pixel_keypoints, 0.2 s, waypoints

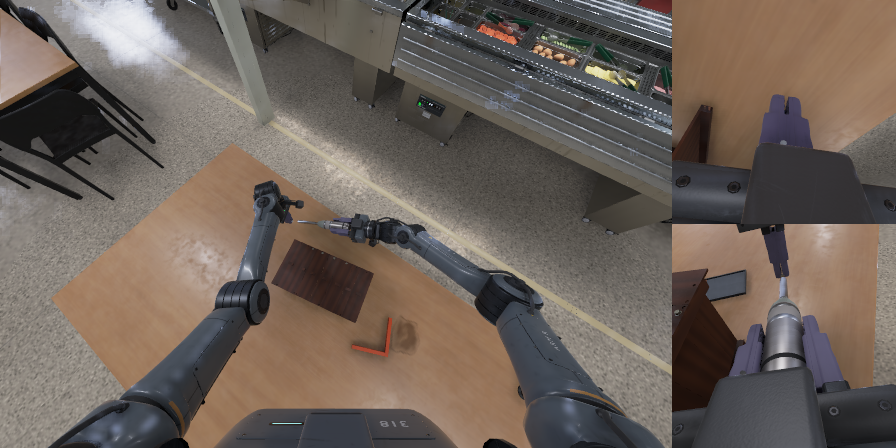R -1 7 846, -91 -10 41, 27 -89 37, 34. L -196 -17 923, 13 41 90, 26 -90 36, 2. Base. Head 0 68. Camera 938, 0 -38 -93

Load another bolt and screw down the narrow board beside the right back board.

R529506499498505506499498492 L442472498454491496453494500
